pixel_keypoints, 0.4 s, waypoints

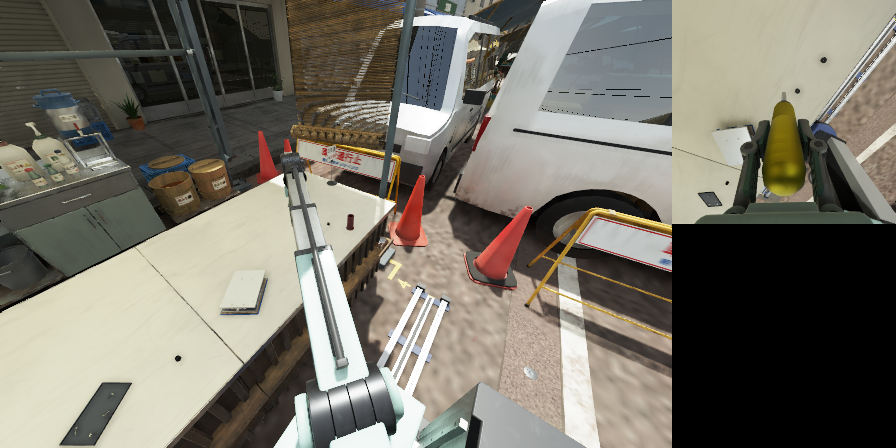R -171 -58 997, 0 78 63, 100 6 -8, 35. Base. Head -54 39. Camera 871, 0 -78 -63

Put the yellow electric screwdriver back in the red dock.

R491420586490454580493454581 B500500500
